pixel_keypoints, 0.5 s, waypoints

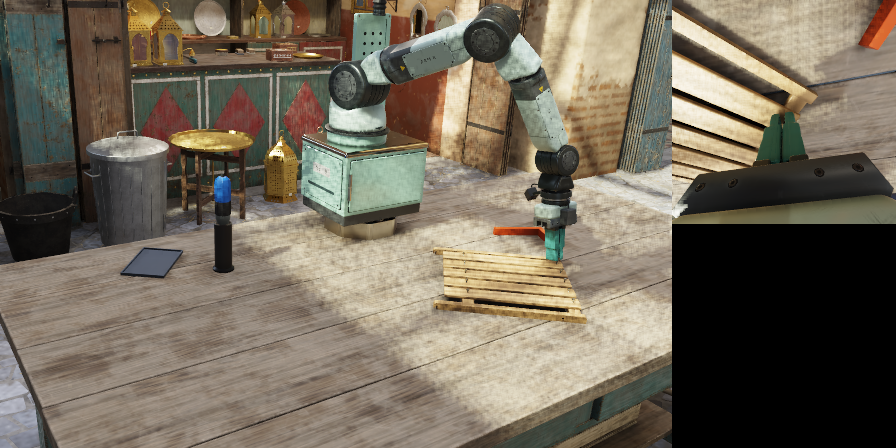R 510 71 1624, 4 97 22, 83 -16 54, 6. Camera 645, 4 -94 -35

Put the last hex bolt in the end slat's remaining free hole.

R715471504713546502718544500
